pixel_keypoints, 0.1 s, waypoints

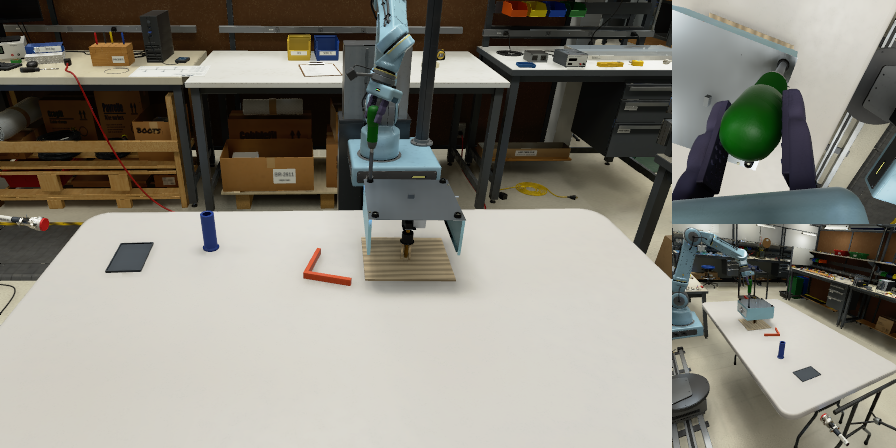R 92 -298 1397, -33 90 28, -52 -42 74, 34. Base. Camera 811, 1 -87 -49

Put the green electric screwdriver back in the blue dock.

R548263495535330504531327486 B500500500
